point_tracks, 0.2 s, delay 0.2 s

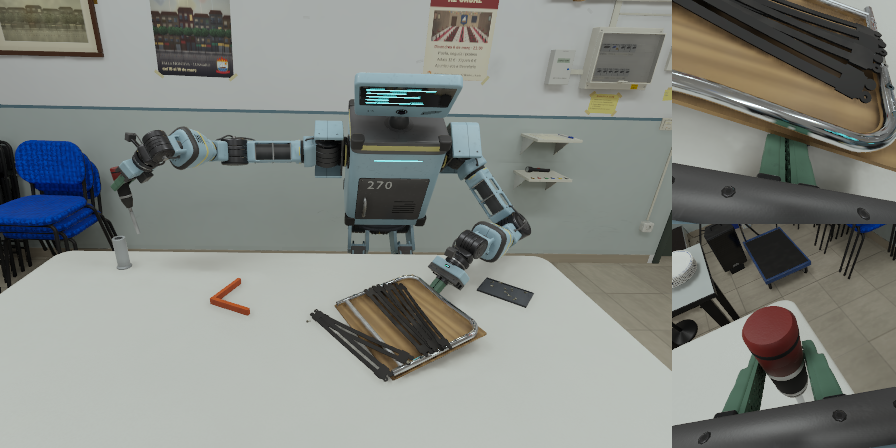R -670 -124 1206, -76 48 43, 26 -38 89, 37. L 273 218 1148, -65 75 -9, -51 -35 78, 2. Base. Camera 654, 2 -92 -38
0: (141.2, 162.0, 1.154)
1: (113.2, 185.9, 1.181)
2: (127.0, 180.6, 1.231)
10: (452.4, 265.5, 1.158)
11: (424.5, 294.5, 1.156)
12: (429.6, 298.1, 1.139)
base: (0.000, 0.000, 0.000)

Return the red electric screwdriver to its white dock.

0: (128.4, 162.8, 1.155)
1: (101.3, 180.0, 1.193)
2: (106.4, 178.3, 1.211)
10: (452.5, 265.2, 1.157)
11: (424.8, 294.3, 1.155)
12: (429.5, 297.7, 1.139)
